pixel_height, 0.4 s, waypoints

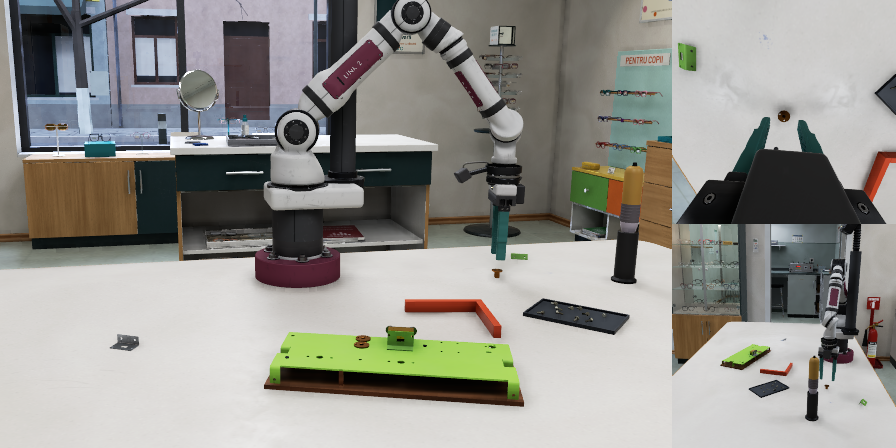R 326 331 1336, 0 100 0, -4 0 -100, 40. Camera 385, 0 20 98, 100 -1 0

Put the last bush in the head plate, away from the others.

R497254046499508500490
